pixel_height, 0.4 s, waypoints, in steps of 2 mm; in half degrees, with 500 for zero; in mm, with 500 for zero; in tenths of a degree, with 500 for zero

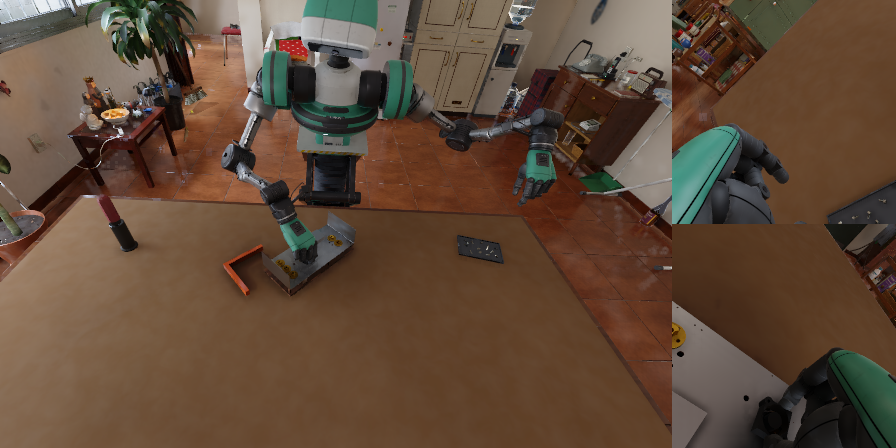R -43 710 616, 2 100 -2, 72 -3 -69, 9, tips 15 31 124, 15 65 125, 7 44 67, -10 42 59, -21 40 54. L 576 513 718, 0 100 0, 16 0 99, 23, tips 15 -20 125, 15 -73 125, 7 -44 75, -9 -40 66, -21 -39 60. Base. Camera 1515, 5 68 74, 100 -7 0

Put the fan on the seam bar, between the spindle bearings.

R305257403500502499491t501503499i500496499m500500500r500500500l500500500 L518196501500500500499t500500500i500500500m500500500r500500500l500500500 B500500500
